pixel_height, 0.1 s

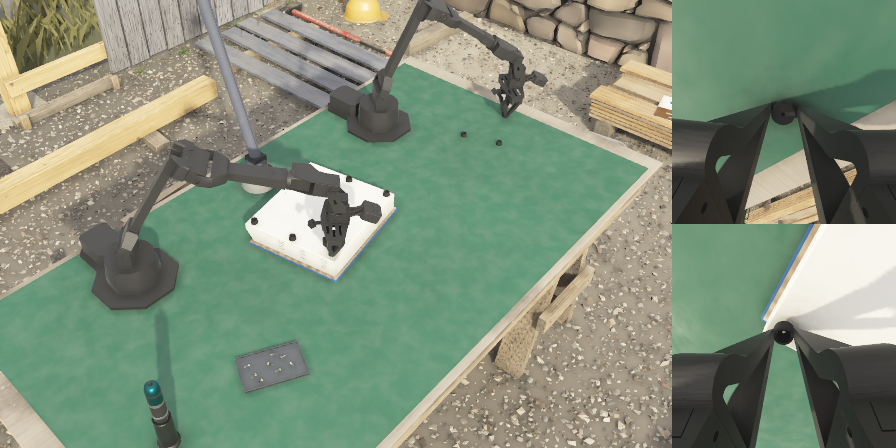R -19 1189 1208, 0 100 0, -5 0 100, 18. L 545 1258 1915, 0 100 0, -11 0 99, 24. Camera 1271, -1 67 74, 100 1 0

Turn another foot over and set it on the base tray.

R333251076500500500496 L505112013500500500492
